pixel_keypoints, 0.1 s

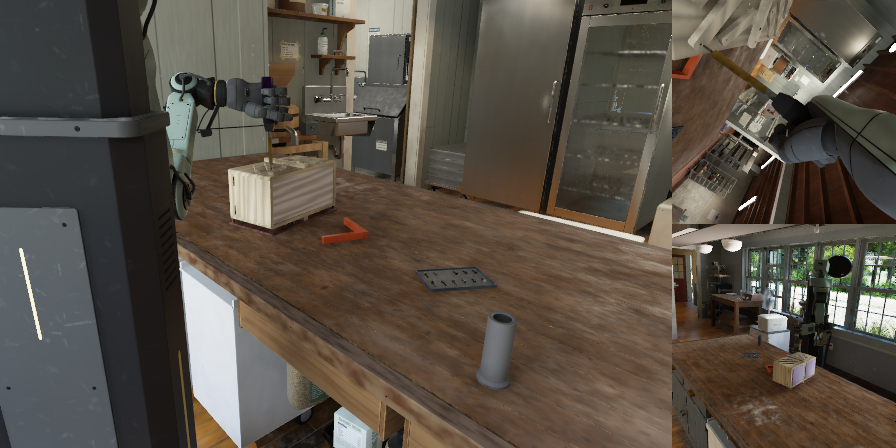R -113 -284 1095, 83 23 -51, 55 -21 81, 0, tips 44 76 123, 27 48 79, 7 48 78, -13 44 72. Base. Camera 425, 2 -95 -32

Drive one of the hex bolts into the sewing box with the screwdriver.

R417320500451327501456327501t499503498i501507492m500506490r499509494
